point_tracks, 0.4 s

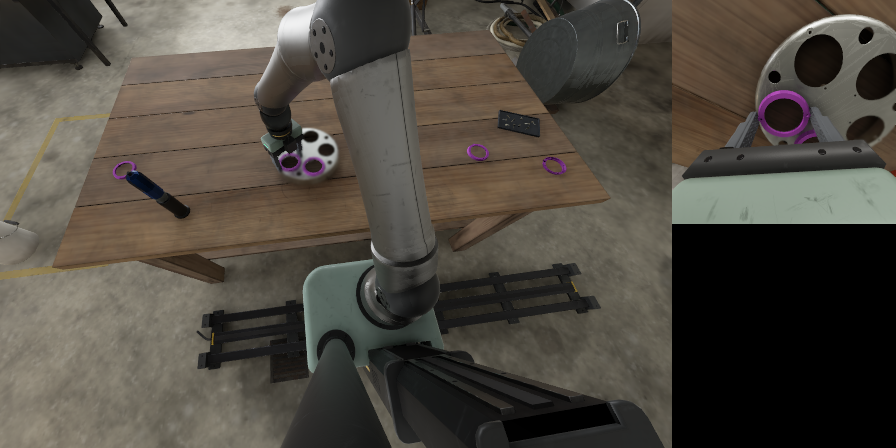R -153 -208 732, 0 40 92, 73 -62 27, 74. Base. Camera 632, 0 -40 -91
0: (280.1, 130.7, 0.622)
1: (276.7, 167.3, 0.719)
2: (299.5, 151.6, 0.744)
base: (0.000, 0.000, 0.000)

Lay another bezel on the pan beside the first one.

0: (280.1, 131.2, 0.622)
1: (275.2, 168.7, 0.718)
2: (300.9, 150.9, 0.747)
